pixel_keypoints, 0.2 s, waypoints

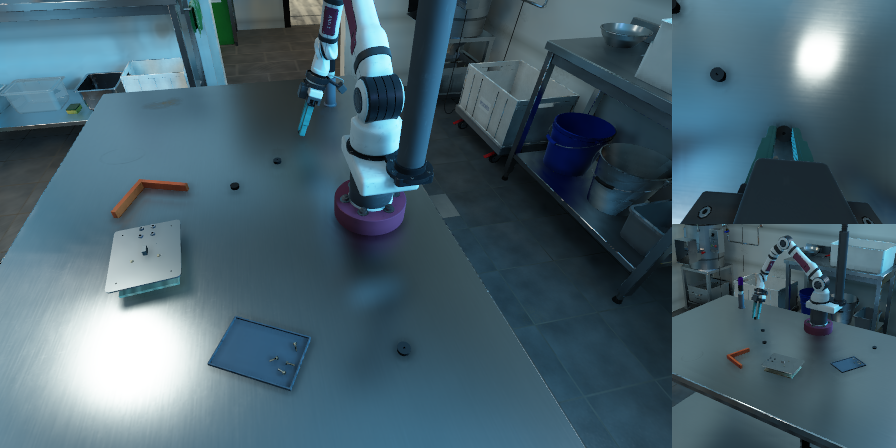R -105 -292 1129, -33 76 56, -19 -64 75, 22. Camera 588, 0 -73 -68

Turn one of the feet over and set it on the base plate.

R464301488460363490457357484
